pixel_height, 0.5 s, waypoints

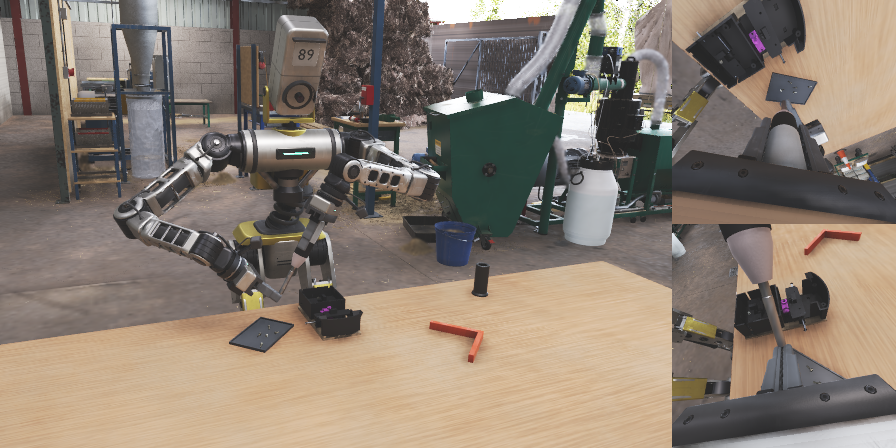R -133 554 1265, 71 64 28, 36 1 -93, 2. L -59 430 1292, -43 89 -17, -27 -30 -91, 36. Base. Camera 643, 1 28 96, 100 -3 0

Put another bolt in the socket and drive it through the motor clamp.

R274295088500500500515 L305244213500500500490 B500500500
